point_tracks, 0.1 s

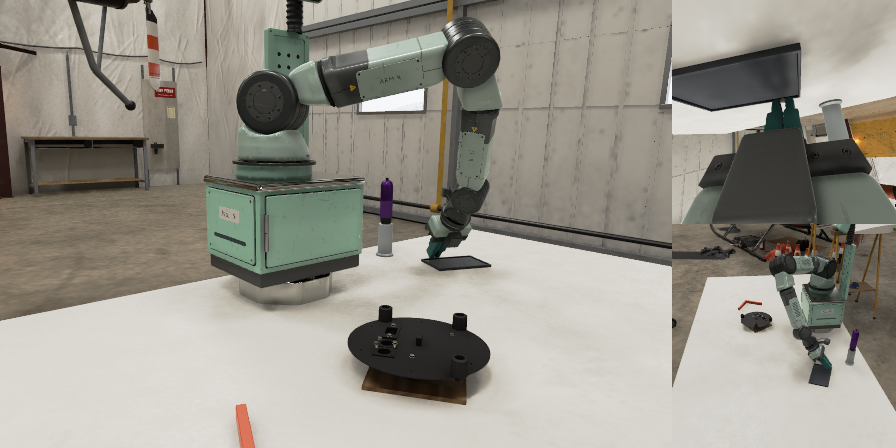R 253 71 1258, -21 63 75, -95 5 -31, 6. Camera 1091, 2 -98 -19
0: (451.1, 221.2, 1.168)
1: (437.5, 250.1, 1.262)
2: (428.5, 250.7, 1.254)

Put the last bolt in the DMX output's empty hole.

0: (449.5, 221.7, 1.169)
1: (436.3, 251.3, 1.261)
2: (429.3, 251.7, 1.256)
